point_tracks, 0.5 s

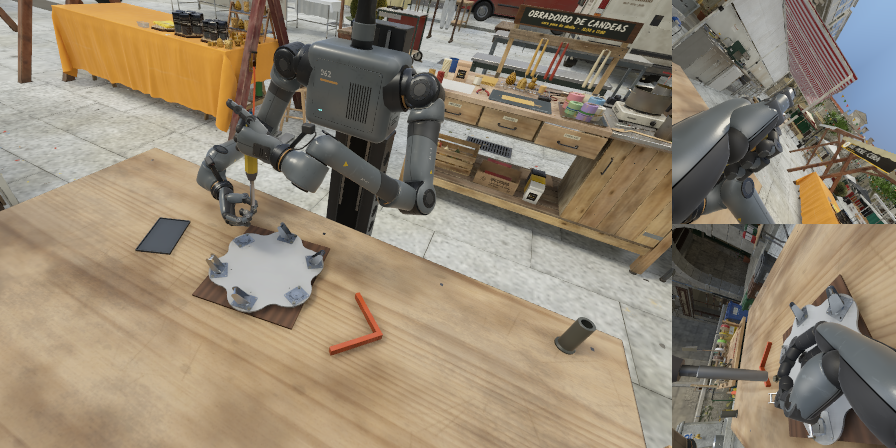R -220 -30 892, 97 17 -19, -23 88 -41, 0, tips 17 39 107, 24 51 109, 6 44 69, -13 42 61. L -212 -257 785, -30 -72 63, 92 -5 38, 0, tips 68 -94 79, 24 -35 66, 6 -33 63, -12 -31 60. Camera 690, 11 -77 -63
0: (216.0, 205.5, 0.915)
1: (256.3, 209.1, 0.896)
2: (253.9, 215.4, 0.888)
3: (0.017, 0.039, 0.107)
4: (0.024, 0.051, 0.109)
5: (0.006, 0.044, 0.069)
6: (-0.013, 0.042, 0.061)
10: (254.4, 145.3, 0.710)
11: (251.7, 117.5, 0.789)
12: (243.3, 116.9, 0.781)
13: (0.068, -0.094, 0.079)
14: (0.024, -0.035, 0.066)
15: (0.006, -0.033, 0.063)
16: (-0.012, -0.031, 0.060)

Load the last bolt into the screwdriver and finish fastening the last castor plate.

0: (216.8, 203.1, 0.918)
1: (256.0, 208.6, 0.895)
2: (253.3, 214.9, 0.887)
3: (0.018, 0.043, 0.106)
4: (0.024, 0.048, 0.107)
6: (-0.013, 0.041, 0.061)
10: (254.5, 144.7, 0.709)
11: (251.8, 117.3, 0.789)
12: (243.4, 116.6, 0.781)
13: (0.067, -0.095, 0.079)
14: (0.024, -0.036, 0.062)
15: (0.006, -0.037, 0.057)
16: (-0.012, -0.034, 0.056)
